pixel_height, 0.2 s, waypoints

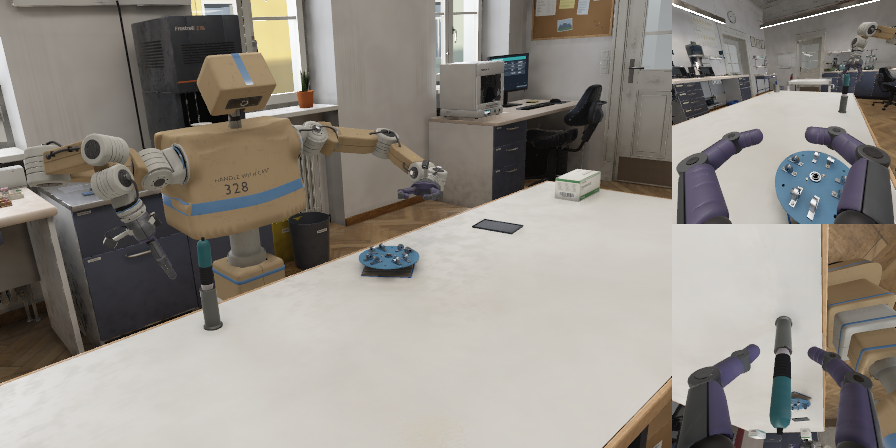R -424 466 1189, 32 93 15, -41 0 91, 56, tips 0 -36 146, 0 36 147. L 207 441 1572, -42 -1 -91, -91 0 42, 43, tips 0 30 130, 0 -30 131. Base. Camera 643, -2 31 95, 100 7 0

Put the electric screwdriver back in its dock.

R167267177501501501501t500500500i500500500 L414197201500500501501t500500500i500499500 B500499500
